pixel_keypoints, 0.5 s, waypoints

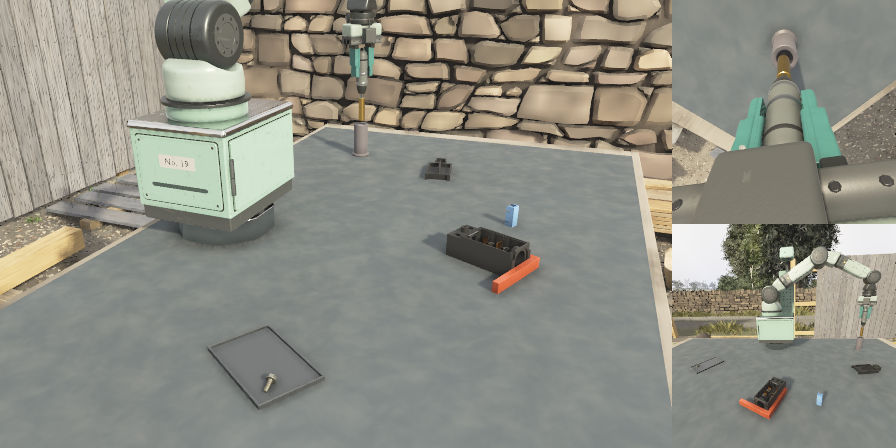R 70 -412 1560, 1 92 40, -87 21 -45, 30. Camera 476, -1 -92 -40

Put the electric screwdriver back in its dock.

R525230511530296510518299513
